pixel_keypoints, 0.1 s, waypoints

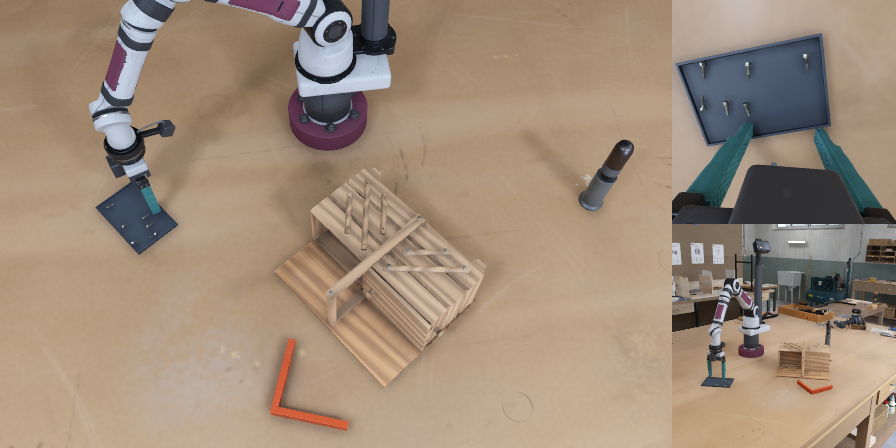R -381 -63 1275, 0 50 86, -48 -76 45, 71. Camera 1090, -1 -49 -87

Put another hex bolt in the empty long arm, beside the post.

R302382512332456513305413509
